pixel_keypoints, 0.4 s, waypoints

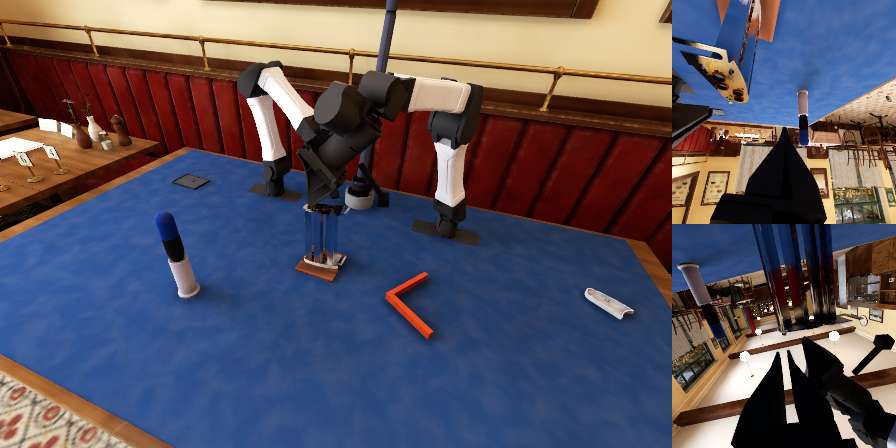R -54 -86 742, -30 60 -74, 95 19 -23, 10. L -47 -44 623, -71 51 48, -25 46 -85, 0. Camera 560, 4 -81 -58

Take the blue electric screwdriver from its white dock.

R475408481445438488461438470 L527425526485472545485462536
